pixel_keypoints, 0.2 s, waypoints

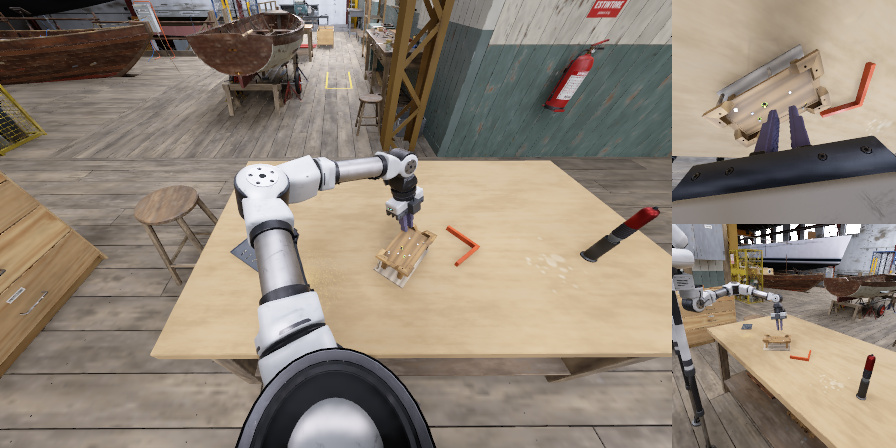R 228 5 721, 27 73 63, 78 -55 30, 15. Base. Head 0 46. Camera 667, 0 -69 -72

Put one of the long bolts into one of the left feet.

R552460478552505494560497488
